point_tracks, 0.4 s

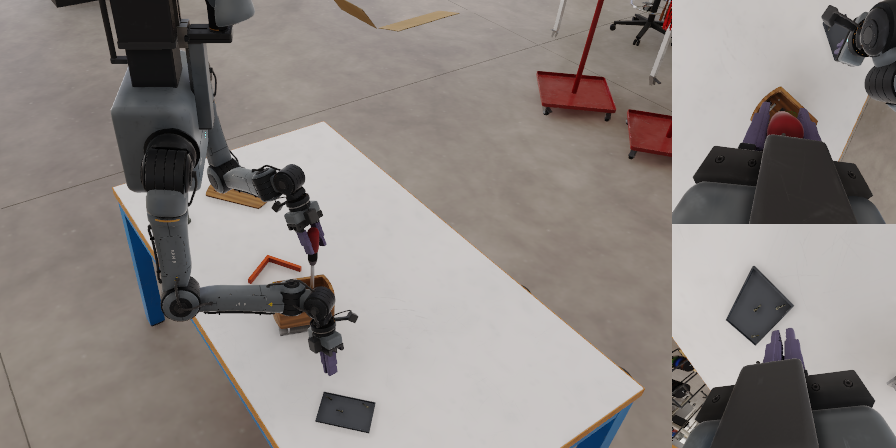R -16 396 1757, 13 91 39, -60 -24 76, 8. L -59 62 1828, 33 89 33, -69 46 -56, 39. Base. Camera 2277, 3 -77 -64
0: (323.3, 330.6, 1.710)
1: (332.3, 369.8, 1.747)
2: (326.3, 365.6, 1.768)
10: (299.6, 207.3, 1.788)
11: (306.8, 250.0, 1.811)
12: (321.6, 239.9, 1.844)
base: (0.000, 0.000, 0.000)

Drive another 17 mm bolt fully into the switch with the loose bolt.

0: (335.5, 347.1, 1.686)
1: (333.9, 385.6, 1.730)
2: (331.1, 378.4, 1.755)
10: (299.6, 207.0, 1.788)
11: (311.8, 246.4, 1.821)
12: (316.8, 243.0, 1.833)
